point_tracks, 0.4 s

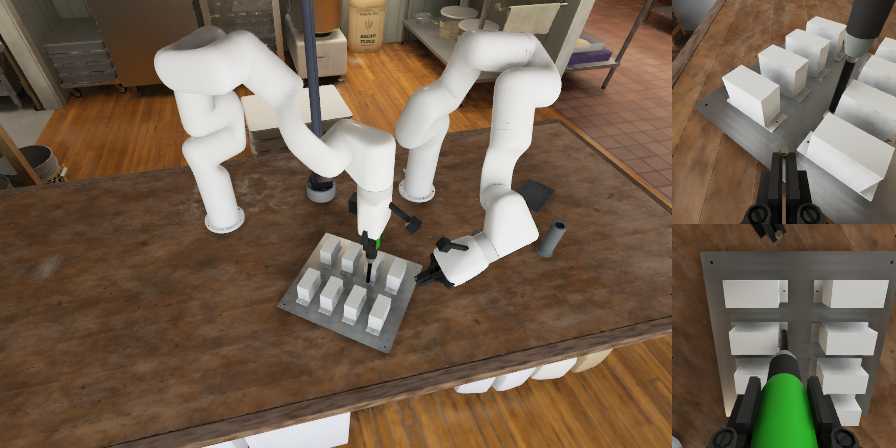R 89 36 912, 5 71 70, -42 65 -63, 34. L 227 137 957, -85 49 22, -22 -70 68, 2. Camera 1624, 0 -70 -71
0: (373.2, 200.3, 0.828)
1: (375.9, 230.4, 0.929)
2: (367.9, 245.3, 0.895)
10: (468.2, 254.9, 0.930)
11: (422.8, 273.5, 0.965)
12: (426.1, 280.4, 0.950)

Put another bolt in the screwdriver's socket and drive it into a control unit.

0: (372.6, 201.1, 0.831)
1: (372.7, 235.4, 0.921)
2: (369.7, 241.0, 0.909)
10: (468.2, 254.9, 0.930)
11: (423.0, 273.8, 0.964)
12: (426.0, 280.1, 0.950)
